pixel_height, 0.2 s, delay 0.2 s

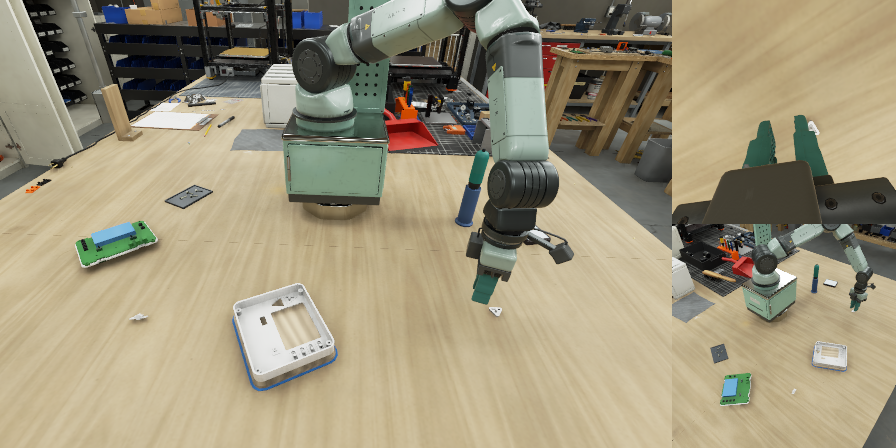R 280 461 460, 0 100 1, 38 -1 93, 22. Camera 534, 1 57 82, 100 -2 0

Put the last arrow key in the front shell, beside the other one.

R495296039500524500500
